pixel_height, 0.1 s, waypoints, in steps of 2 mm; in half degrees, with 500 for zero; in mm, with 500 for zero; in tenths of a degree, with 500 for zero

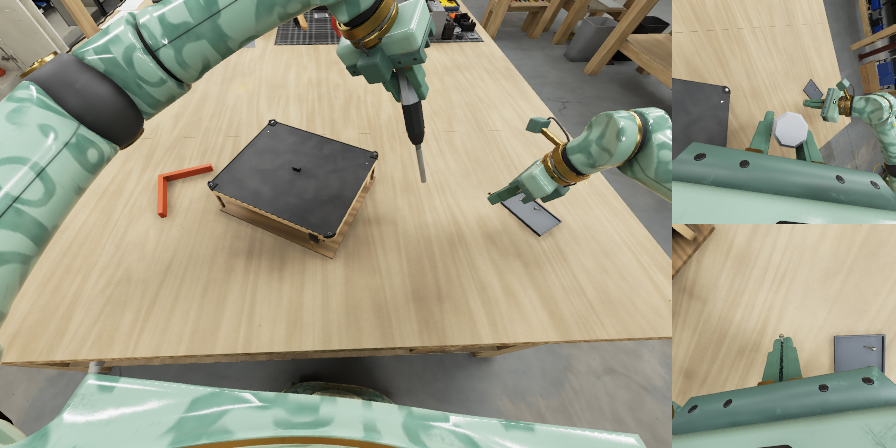R 346 438 354, -31 92 23, 77 10 63, 2. L 116 226 395, 58 79 21, 75 -41 -52, 28. Base. Camera 1276, 0 84 55, 100 0 0

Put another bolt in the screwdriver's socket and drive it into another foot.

R463201424528485524499 L411099522494501491472 B500500500
